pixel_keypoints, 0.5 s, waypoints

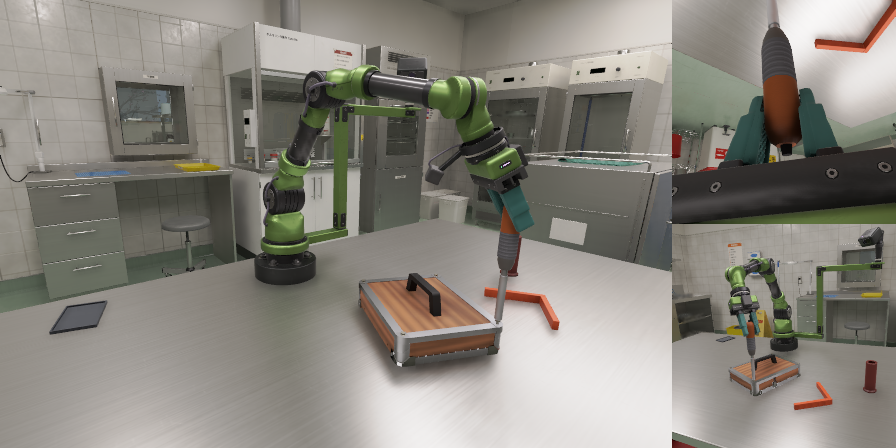R 300 -9 600, 49 84 22, -3 -24 97, 30. Camera 386, 1 -97 -25

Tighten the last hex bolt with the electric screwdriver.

R649403505684502513672493497
